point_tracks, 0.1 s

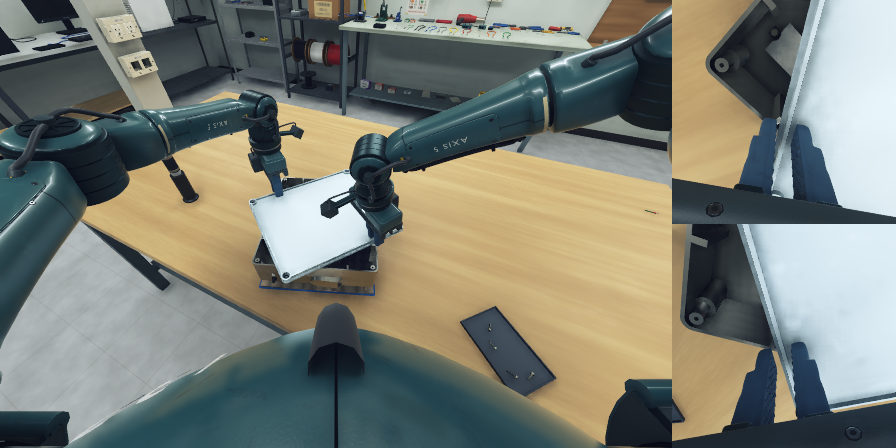R 88 27 533, 16 59 79, -47 -66 59, 14. L -156 -91 642, 1 67 74, 47 65 -59, 14. Base. Head 0 48. Camera 529, 0 -67 -74
0: (373.0, 198.5, 0.438)
1: (379.5, 240.7, 0.523)
2: (370.6, 230.0, 0.543)
10: (266.5, 147.7, 0.553)
11: (278.4, 192.3, 0.632)
12: (274.2, 185.0, 0.652)
base: (0.000, 0.000, 0.000)
head: (0.000, 0.835)

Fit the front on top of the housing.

0: (372.2, 199.2, 0.441)
1: (377.0, 239.2, 0.529)
2: (371.7, 232.9, 0.541)
10: (267.1, 148.5, 0.555)
11: (278.0, 191.3, 0.637)
12: (275.5, 187.1, 0.649)
